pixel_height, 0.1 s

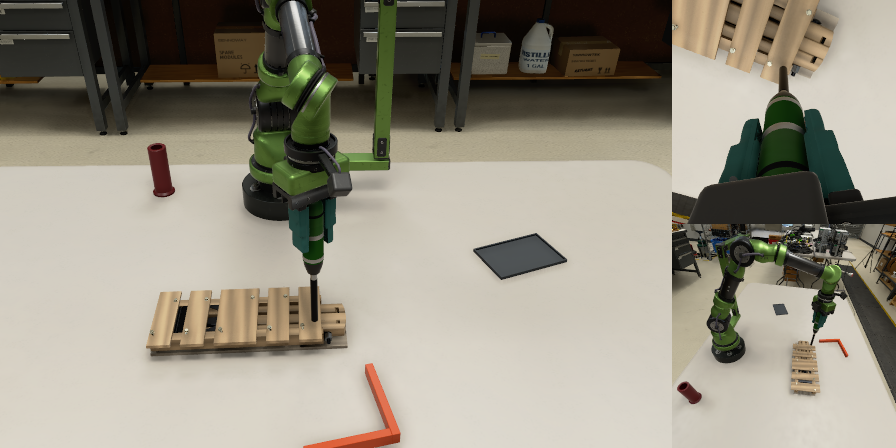R -32 511 730, 0 100 0, 81 0 59, 31. Camera 723, 0 56 83, 100 0 0

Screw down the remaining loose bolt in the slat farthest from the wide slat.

R310235214500500500469
